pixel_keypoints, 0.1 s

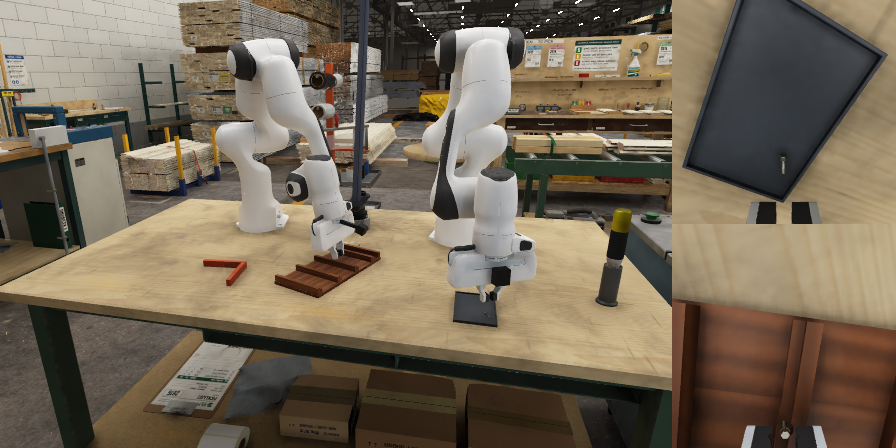R 5 85 1322, 19 96 20, -47 27 -84, 14. L 349 162 1030, 3 96 27, 98 -8 17, 9. Camera 538, -2 -95 -31

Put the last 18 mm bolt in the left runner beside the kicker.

R493475492505531494499537488 L650538522657613509643615508
